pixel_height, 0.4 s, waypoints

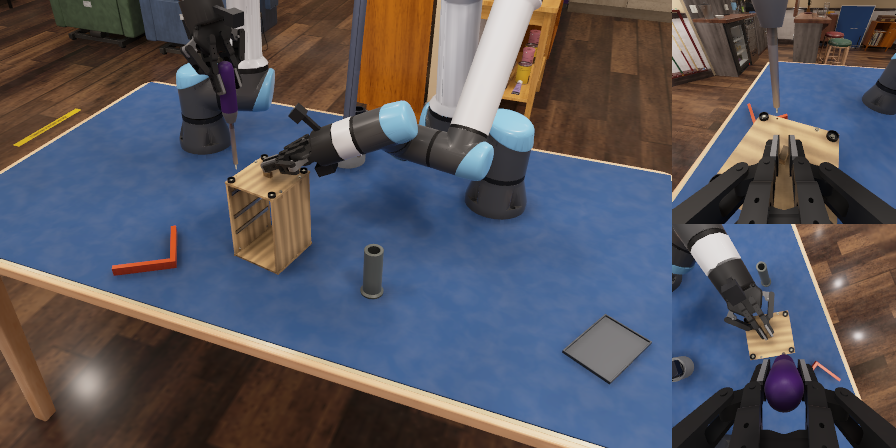R -204 439 1054, 26 94 -23, -67 0 -75, 31. L -124 617 1048, -89 43 18, 20 0 98, 10. Camera 845, 0 59 81, 100 0 0

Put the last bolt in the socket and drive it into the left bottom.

R224081397499500500491 L273162228500500500491
